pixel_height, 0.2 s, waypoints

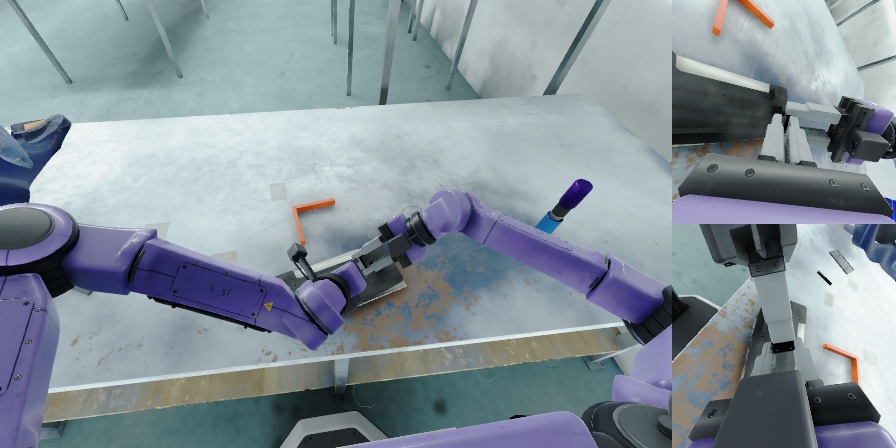R 58 544 328, -77 62 -15, -53 -50 68, 29. L 37 532 307, 34 61 71, 78 -61 15, 10. Base. Camera 676, 0 78 62, 100 0 0

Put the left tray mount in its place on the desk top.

R362261131500500500471 L353267144500500500490 B500500499
